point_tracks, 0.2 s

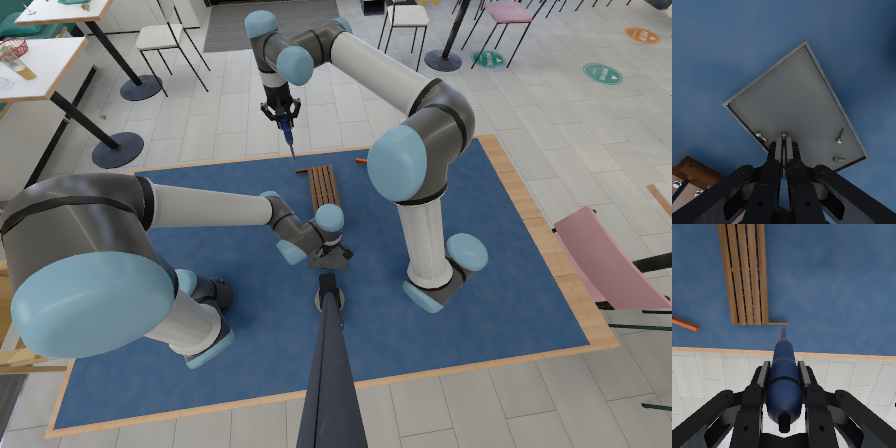R -180 -361 795, 0 43 90, -98 16 -8, 30. L -26 94 857, -4 40 92, -63 70 -33, 2. Camera 843, 0 -43 -90
0: (276.1, 88.4, 0.686)
1: (291.3, 120.5, 0.797)
2: (277.1, 122.2, 0.793)
10: (328.6, 236.7, 0.747)
11: (326.5, 249.7, 0.853)
12: (330.1, 245.4, 0.861)

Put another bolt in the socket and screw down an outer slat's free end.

0: (276.1, 88.1, 0.685)
1: (287.0, 120.8, 0.794)
2: (281.3, 121.5, 0.793)
10: (328.3, 235.6, 0.738)
11: (326.3, 248.6, 0.845)
12: (329.7, 244.7, 0.851)
